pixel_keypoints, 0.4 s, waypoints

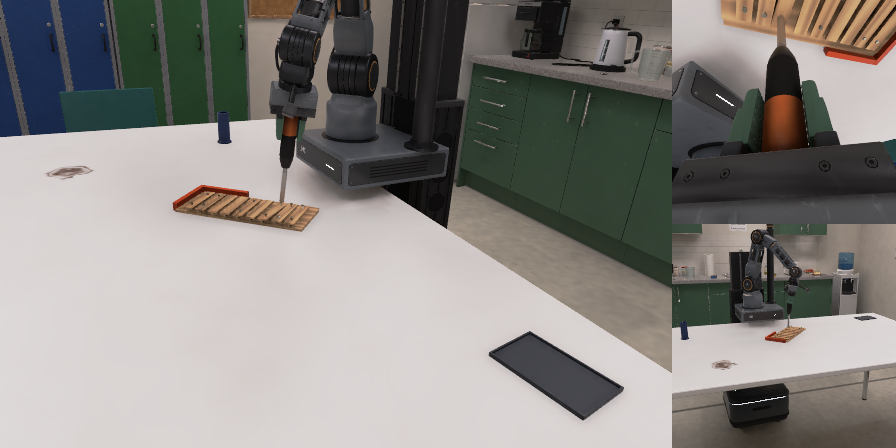R -103 -202 1114, -17 81 57, -97 -5 -22, 33. Base. Camera 469, 3 -91 -41

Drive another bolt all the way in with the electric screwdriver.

R455283503454362499446360506 B500500500
